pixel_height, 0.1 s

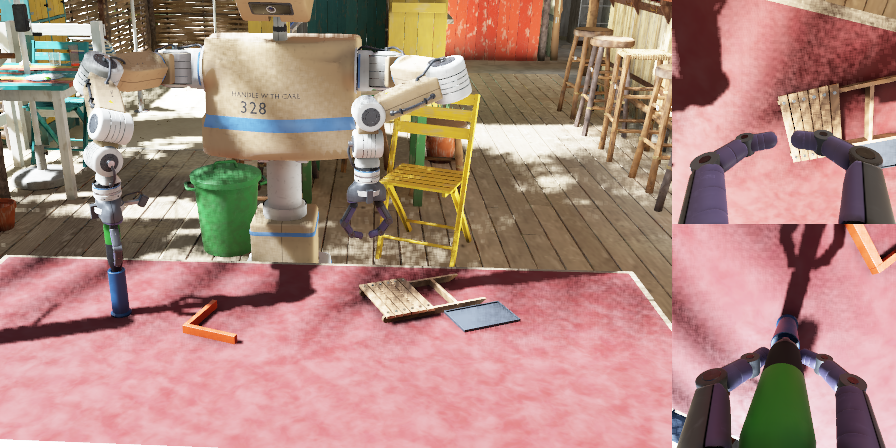R -499 681 1492, -1 100 5, 45 5 -89, 28, tips 0 -22 146, 0 23 146. L 75 676 1590, 0 100 0, 98 0 18, 12, tips 0 15 130, 0 -14 130. Base. Camera 828, 0 37 93, 100 0 0

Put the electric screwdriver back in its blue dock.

R114255149500500500485t500526489i500460478 L365238152500500500501t500500500i500500500
